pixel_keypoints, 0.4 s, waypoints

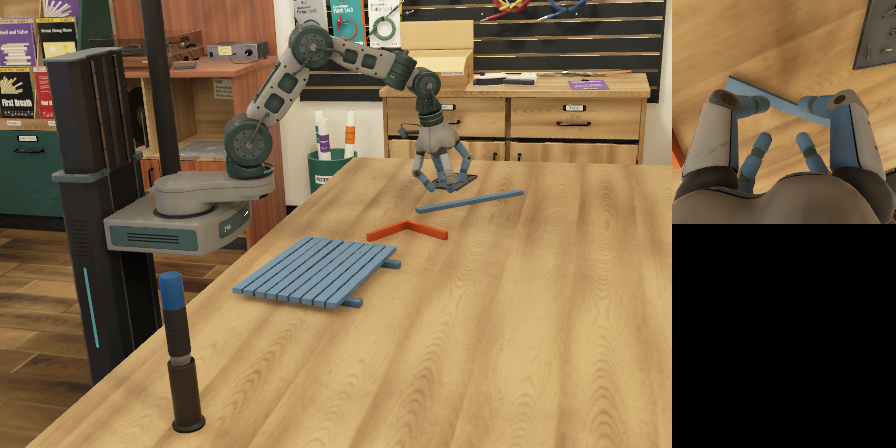R 278 -109 2035, 26 88 39, 96 -29 1, 58, tips 0 -38 158, 38 0 157, 0 39 157, -39 0 157. Base. Camera 1400, -5 -94 -32

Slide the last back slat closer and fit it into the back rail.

R607367504603441494622429511t500501499i499500501m500500500r500500500 B500500500
